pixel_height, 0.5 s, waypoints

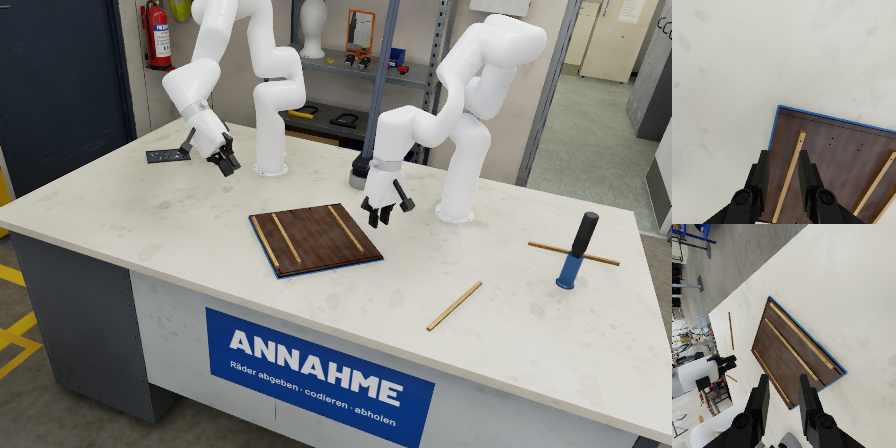R -247 605 1253, 58 71 -41, -57 71 42, 30. L 166 682 1156, -1 100 0, -82 -1 -58, 30. Camera 805, 4 52 85, 100 -7 0

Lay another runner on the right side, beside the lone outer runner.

R227163200500500500500 L451218131500478499500
